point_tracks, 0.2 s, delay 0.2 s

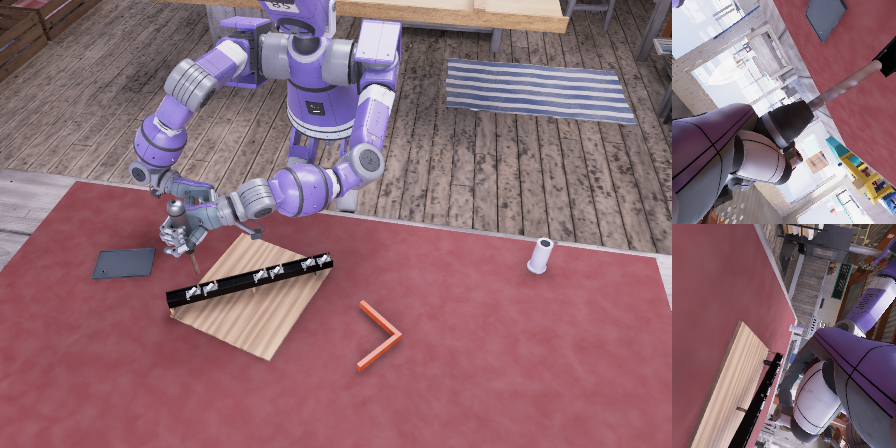R -322 -3 1411, 40 86 -31, 90 -31 30, 0, tips 17 39 107, 19 51 108, 7 45 65, -10 42 57. L -355 59 1133, -52 69 -50, 84 30 -45, 0, tips 36 -63 103, 20 -36 70, 6 -35 69, -10 -32 65. Base. Camera 1082, -1 -72 -70
0: (195.1, 182.6, 1.448)
1: (206.2, 222.9, 1.408)
2: (213.7, 220.6, 1.414)
3: (0.017, 0.039, 0.107)
4: (0.019, 0.051, 0.108)
5: (0.007, 0.045, 0.065)
6: (-0.010, 0.042, 0.057)
10: (200.7, 211.8, 1.193)
11: (166.8, 252.9, 1.128)
12: (160.0, 249.7, 1.137)
13: (0.036, -0.063, 0.103)
14: (0.020, -0.036, 0.070)
15: (0.006, -0.035, 0.069)
16: (-0.010, -0.032, 0.065)
base: (0.000, 0.000, 0.000)

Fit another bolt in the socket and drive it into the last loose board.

0: (217.3, 190.0, 1.481)
1: (217.2, 228.5, 1.421)
2: (225.0, 227.4, 1.424)
3: (0.018, 0.042, 0.106)
4: (0.020, 0.046, 0.104)
6: (-0.010, 0.042, 0.058)
10: (200.8, 211.6, 1.193)
11: (167.0, 253.0, 1.129)
12: (160.3, 249.8, 1.138)
13: (0.034, -0.066, 0.102)
14: (0.022, -0.044, 0.058)
15: (0.006, -0.044, 0.058)
16: (-0.010, -0.043, 0.052)
